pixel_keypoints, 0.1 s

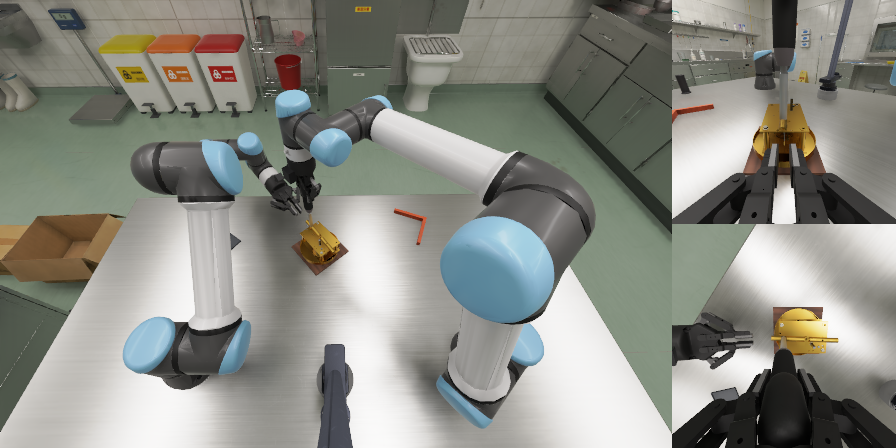R -90 -94 795, 2 59 81, 64 61 -46, 35. L -151 -56 974, 63 72 -29, -77 51 -38, 12. Camera 856, 0 -60 -80

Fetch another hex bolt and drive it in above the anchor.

R465408505465448502474460507 L441443500
